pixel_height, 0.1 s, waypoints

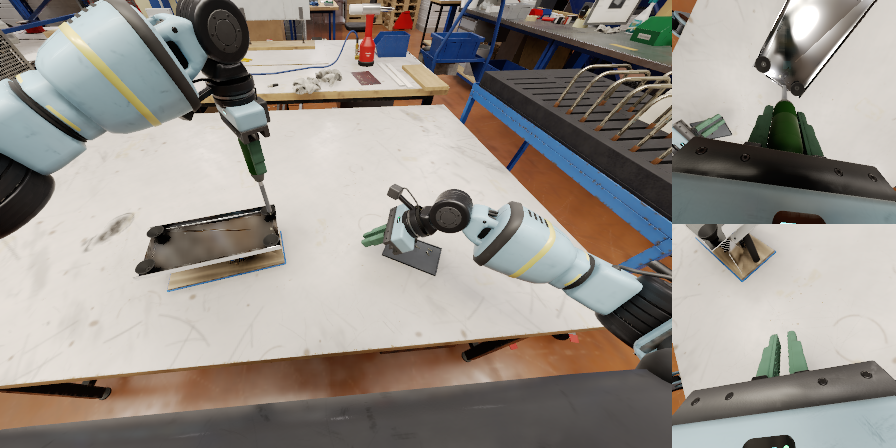R 82 459 343, -68 71 20, 30 3 95, 12. L -162 265 390, 0 100 -1, -60 1 80, 31. Base. Camera 536, 0 76 65, 100 0 0

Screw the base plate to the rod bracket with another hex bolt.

R398237068485502454500 L254166259500506501470 B500500500
